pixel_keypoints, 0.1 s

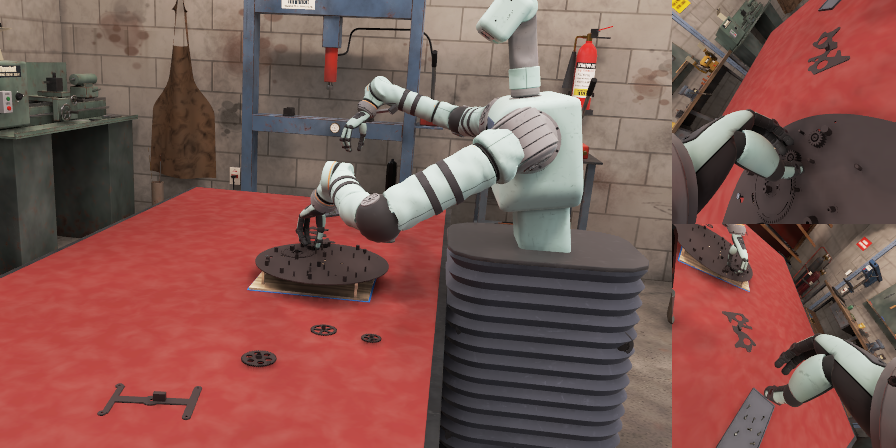R 56 -239 2030, -5 97 25, -82 10 -57, 27, tips 13 20 105, 20 59 106, 5 59 105. L -61 47 1596, -3 97 24, 71 19 -68, 22, tips 13 -20 105, 20 -56 105, 5 -52 104. Base. Camera 501, 5 -97 -25

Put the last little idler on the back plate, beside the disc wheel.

R519327500524385501510385499t500500500i500500500m500500500 L476456500481530499468524502t500502500i500500500m500492502
